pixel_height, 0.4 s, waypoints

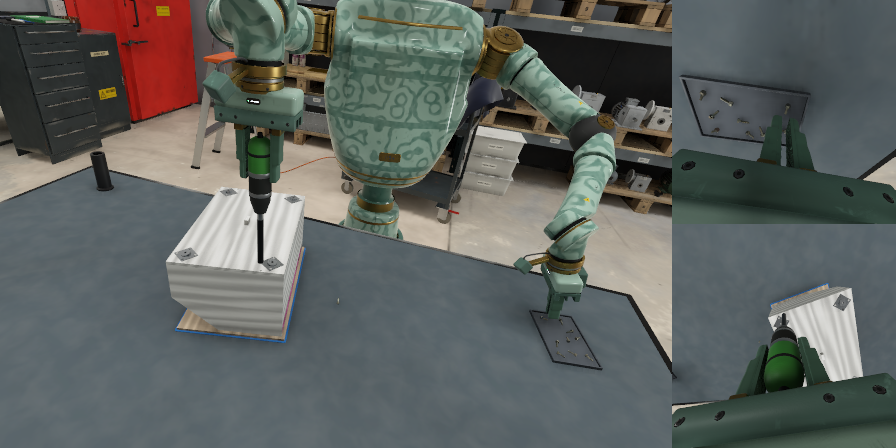R -91 226 520, 0 100 0, -99 0 16, 35. L 541 542 620, 20 98 -4, 21 0 98, 7. Base. Camera 574, 5 51 86, 100 -10 0

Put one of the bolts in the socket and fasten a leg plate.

R259170348500500500490 L550311027500500500501
